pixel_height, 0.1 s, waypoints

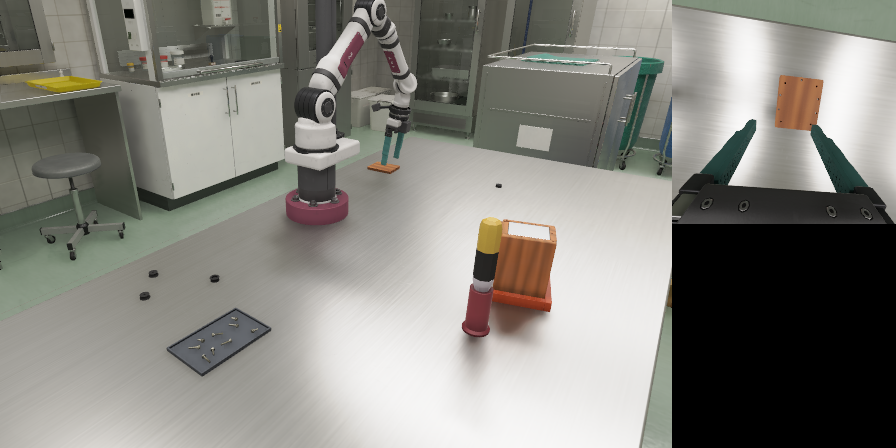R 180 479 1525, -13 99 7, 54 1 84, 80. Camera 530, 0 43 90, 100 0 0

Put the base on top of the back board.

R386156048501500500500
